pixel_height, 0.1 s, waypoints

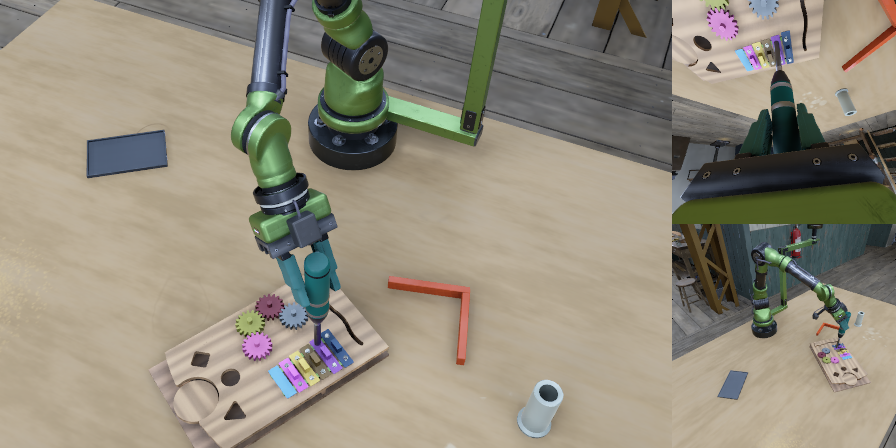R -26 798 538, 29 84 -46, 85 0 53, 37. Camera 993, 0 78 63, 100 0 0

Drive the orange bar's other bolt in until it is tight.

R314287194500500501464
